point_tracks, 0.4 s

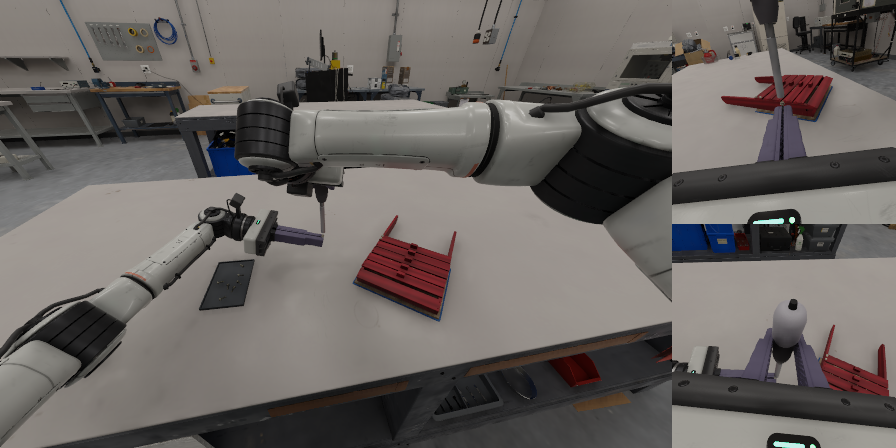R -30 -90 490, 16 0 99, 98 11 -16, 30. L -44 41 570, 98 17 9, -3 57 -82, 2. Base. Camera 448, 0 -82 -57
0: (305.4, 169.0, 0.372)
1: (310.6, 180.8, 0.494)
2: (332.6, 182.7, 0.486)
10: (270.1, 231.2, 0.560)
11: (317.2, 241.8, 0.561)
12: (317.9, 236.5, 0.579)
base: (0.000, 0.000, 0.000)

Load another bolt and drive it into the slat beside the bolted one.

0: (305.1, 170.2, 0.373)
1: (312.6, 182.0, 0.495)
2: (330.0, 183.6, 0.488)
10: (270.5, 231.2, 0.560)
11: (317.6, 241.7, 0.562)
12: (318.3, 236.7, 0.578)
base: (0.000, 0.000, 0.001)
